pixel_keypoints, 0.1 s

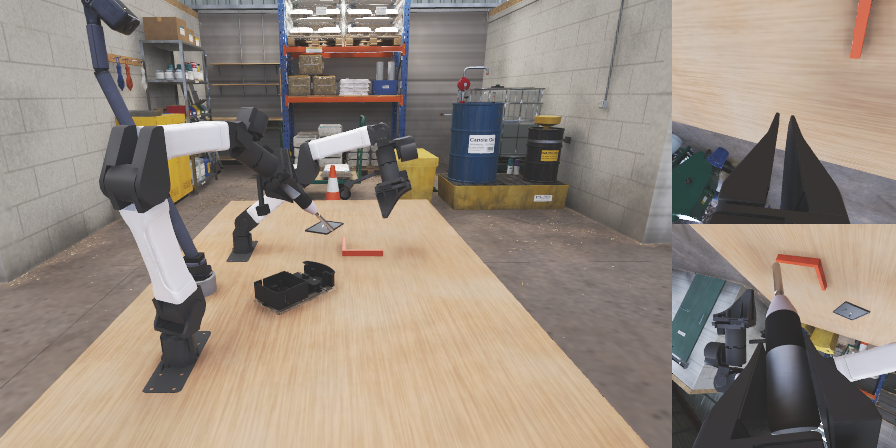R -101 -70 1050, 56 34 75, -80 44 40, 36. L 147 -29 1263, 21 97 -11, 34 4 94, 10. Camera 498, -1 -96 -30

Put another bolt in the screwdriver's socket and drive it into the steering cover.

R424430501464451504450465500 L539424526549479531547478531
